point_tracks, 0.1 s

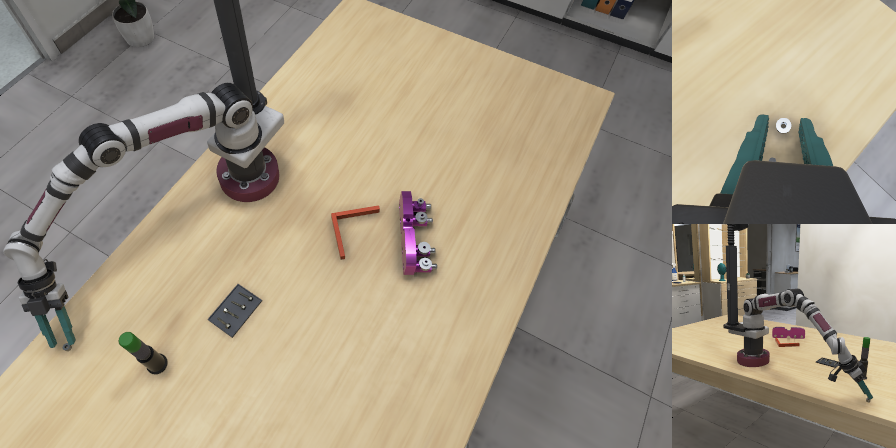R -632 268 1140, 9 90 43, -99 14 -8, 31. Camera 1158, 0 -50 -87
0: (42.7, 295.6, 1.089)
1: (71.8, 337.6, 1.142)
2: (49.2, 340.9, 1.138)

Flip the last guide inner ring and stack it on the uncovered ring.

0: (43.9, 296.5, 1.093)
1: (72.8, 338.2, 1.147)
2: (50.2, 341.6, 1.143)
